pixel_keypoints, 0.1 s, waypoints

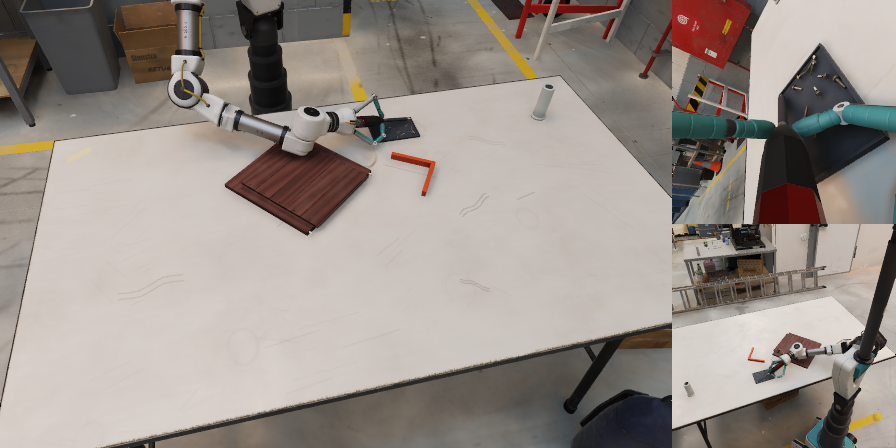R 162 -327 1604, 83 -13 55, -28 74 61, 18, tips 0 -15 165, 14 8 165, -14 8 166. Base. Camera 1783, 1 -66 -76

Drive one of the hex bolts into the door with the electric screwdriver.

R522345504552340508550349502t500511493i485490490m512492493 B500500500
